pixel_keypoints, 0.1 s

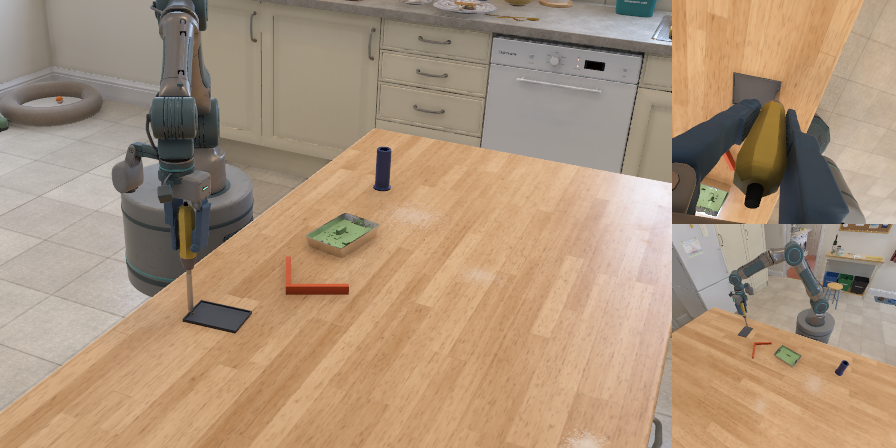R -296 34 1621, -3 90 44, -90 -21 37, 30. Base. Camera 914, 3 -90 -44

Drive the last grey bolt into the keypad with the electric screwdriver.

R354432510361524507343516504
